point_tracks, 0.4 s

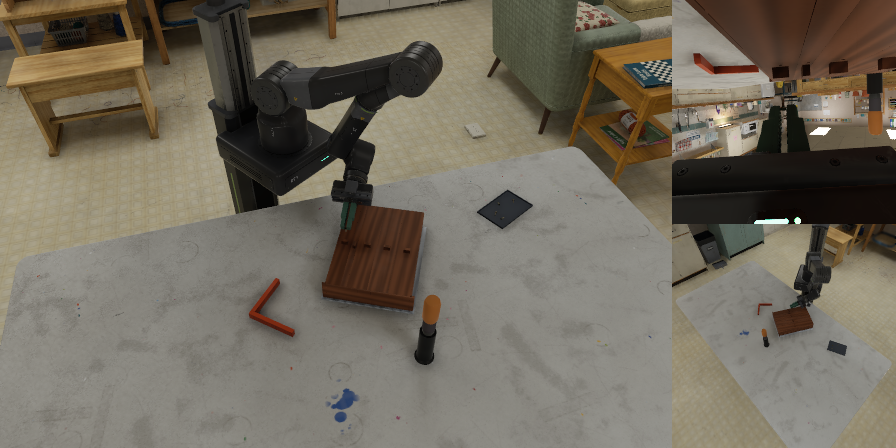R 28 1 1478, -19 91 -37, 98 13 -17, 6. Base. Camera 1172, -3 -70 -71
0: (352.9, 184.5, 1.522)
1: (340.5, 222.9, 1.480)
2: (349.8, 224.1, 1.475)
base: (0.000, 0.000, 0.000)

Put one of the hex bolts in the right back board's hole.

0: (353.7, 184.4, 1.523)
1: (342.3, 222.8, 1.480)
2: (349.5, 223.7, 1.477)
base: (0.001, 0.001, 0.000)
